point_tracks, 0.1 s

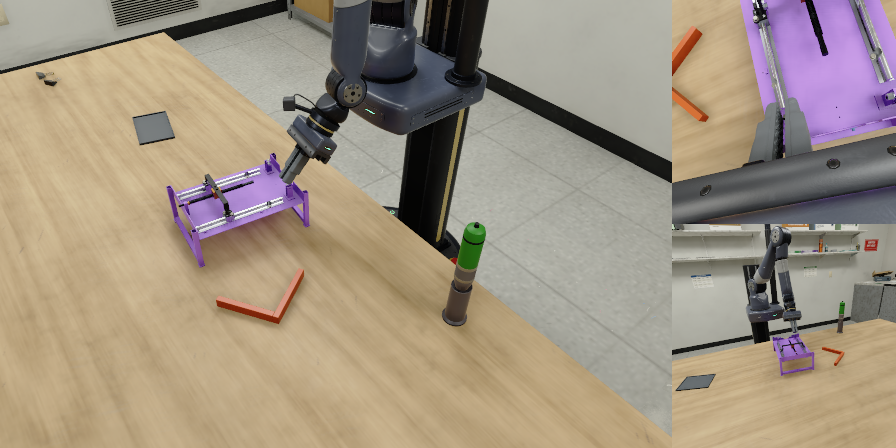R -104 -102 1165, -56 78 28, -50 -59 64, 6. Base. Camera 842, 1 -74 -67
0: (317.0, 128.4, 1.131)
1: (288.9, 178.4, 1.157)
2: (283.5, 171.9, 1.173)
base: (0.000, 0.000, 0.000)

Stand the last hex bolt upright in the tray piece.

0: (317.6, 129.5, 1.133)
1: (288.9, 178.6, 1.161)
2: (284.7, 173.6, 1.173)
